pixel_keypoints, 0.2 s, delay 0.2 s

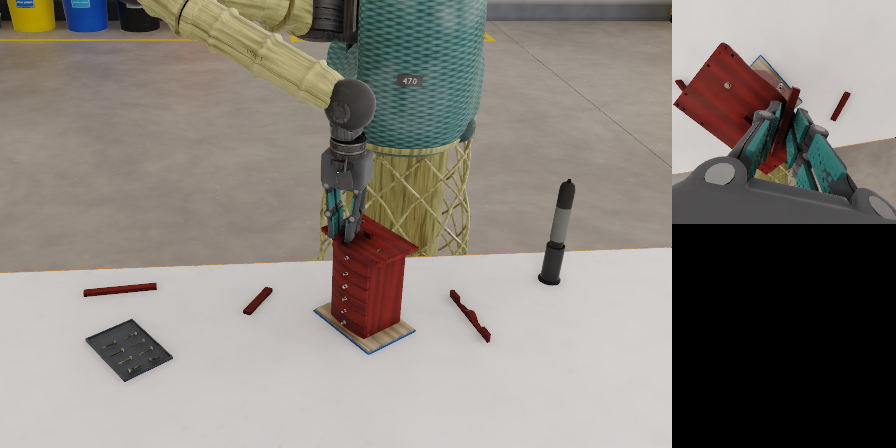R 15 3 1322, -4 87 48, -93 -20 30, 20. Base. Camera 854, 3 -87 -49

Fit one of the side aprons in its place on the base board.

R510412500512502502502500498 B500500500
